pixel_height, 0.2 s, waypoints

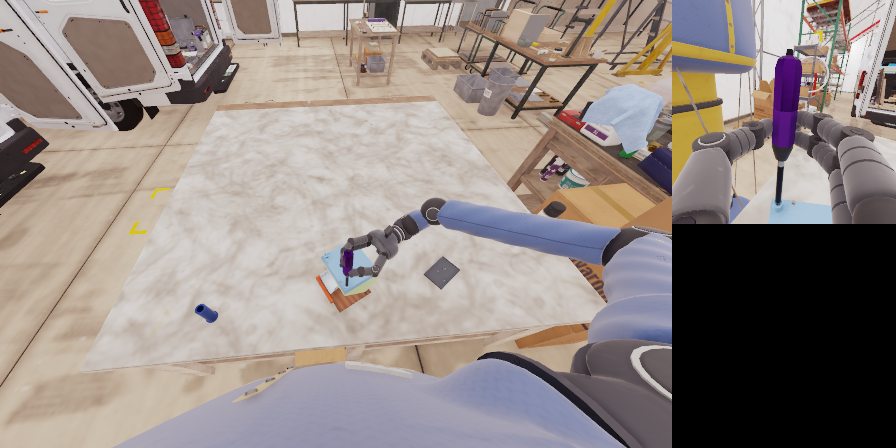R 40 609 323, -81 0 -59, -59 -1 81, 23, tips 0 -24 176, 15 23 177, -15 22 178. Base. Head -4 51. Camera 951, 0 78 62, 100 0 0

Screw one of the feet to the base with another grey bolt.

R349265341500500500485t500530486i500477491m500475490 B500500500
